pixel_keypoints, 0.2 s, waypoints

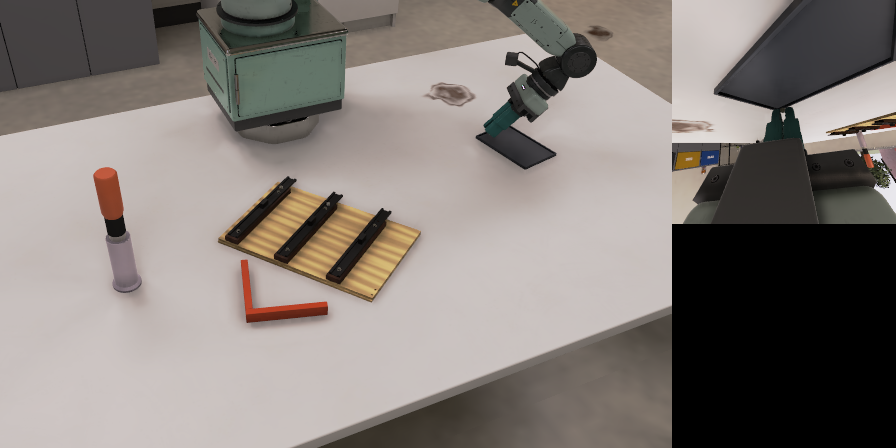R 338 -207 1629, -66 60 45, 4 63 -77, 6. Camera 884, 2 -78 -63

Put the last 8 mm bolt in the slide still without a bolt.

R695292508653352497658359501
